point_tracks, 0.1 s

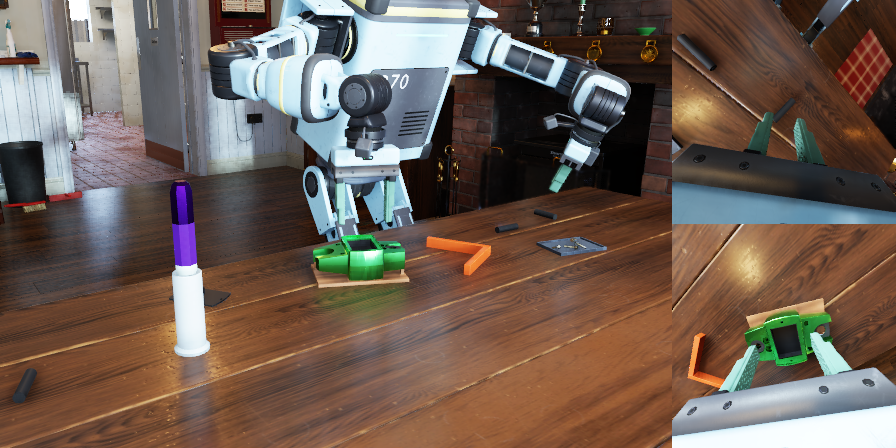R 50 -15 1097, 1 96 27, -99 5 -15, 72. L 520 -97 1471, -27 76 59, 43 -45 78, 30. Base. Camera 405, 0 -96 -28
0: (364.0, 146.6, 1.064)
1: (389.1, 213.3, 1.104)
2: (337.7, 215.9, 1.090)
10: (581.7, 139.0, 1.400)
11: (557.5, 177.5, 1.490)
12: (554.1, 186.1, 1.451)
base: (0.000, 0.000, 0.000)

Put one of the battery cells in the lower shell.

0: (364.0, 146.8, 1.064)
1: (389.1, 213.5, 1.104)
2: (337.7, 216.0, 1.090)
10: (574.6, 142.9, 1.411)
11: (561.6, 185.8, 1.493)
12: (554.2, 192.6, 1.456)
